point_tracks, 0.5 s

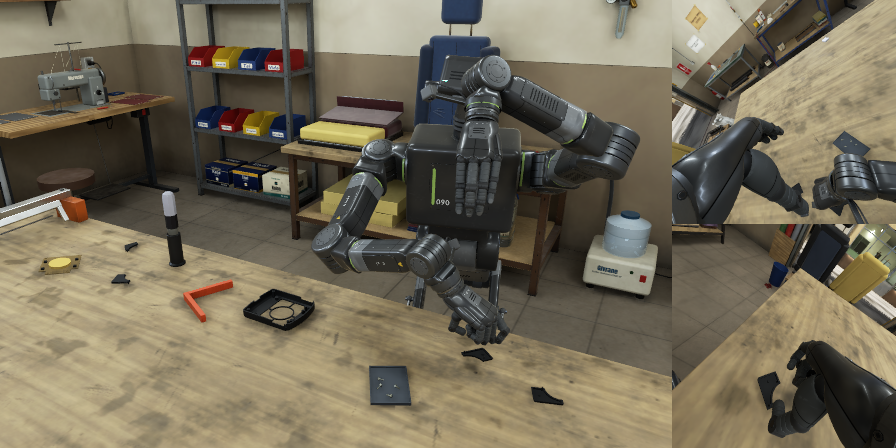R 299 246 1183, 8 86 50, 87 19 -46, 31, tips 16 15 108, 16 79 109, 6 43 74, -10 40 66, -21 39 59. L 236 -50 1018, 1 92 39, 27 -38 88, 96, tips 15 12 123, 21 -106 124, 4 -106 125, -13 -107 122, -28 -104 102. Base. Camera 734, -2 -92 -39
0: (478.9, 293.6, 1.123)
1: (464.2, 335.5, 1.195)
2: (487.9, 342.3, 1.172)
3: (0.016, 0.015, 0.108)
4: (0.016, 0.079, 0.109)
5: (0.006, 0.043, 0.074)
6: (-0.010, 0.040, 0.066)
7: (-0.021, 0.039, 0.059)
10: (469.9, 130.9, 0.971)
11: (466.4, 185.5, 1.070)
12: (462.2, 206.9, 0.967)
13: (0.015, 0.012, 0.123)
14: (0.021, -0.106, 0.124)
15: (0.004, -0.106, 0.125)
16: (-0.013, -0.107, 0.122)
17: (-0.028, -0.104, 0.102)
base: (0.000, 0.000, 0.000)

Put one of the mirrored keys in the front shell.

0: (476.7, 294.1, 1.123)
1: (462.3, 336.0, 1.195)
2: (486.2, 342.8, 1.171)
3: (0.015, 0.015, 0.108)
10: (466.6, 131.6, 0.971)
11: (463.9, 186.1, 1.069)
12: (459.4, 207.6, 0.967)
base: (0.000, -0.001, -0.001)
